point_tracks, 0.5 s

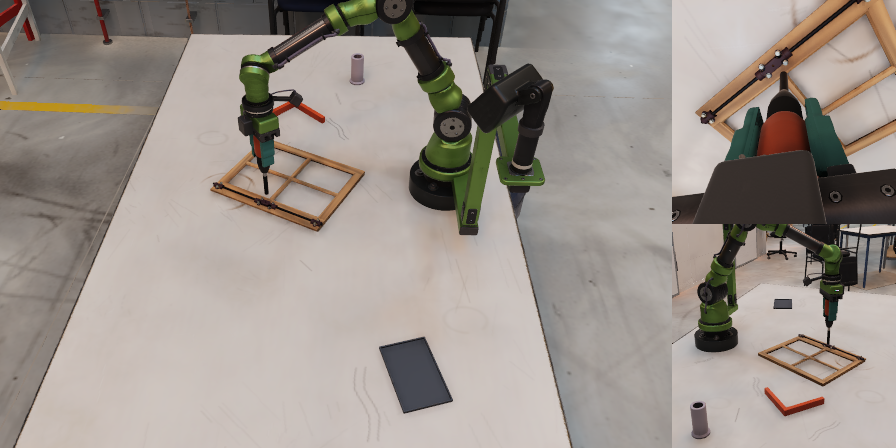R -169 -159 1464, 0 73 68, -55 -57 61, 37. Camera 1043, -1 -72 -69
0: (257.9, 110.4, 1.381)
1: (268.0, 160.8, 1.446)
2: (256.1, 148.3, 1.481)

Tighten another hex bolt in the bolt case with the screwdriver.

0: (257.3, 109.4, 1.382)
1: (259.1, 155.4, 1.459)
2: (263.6, 150.8, 1.471)
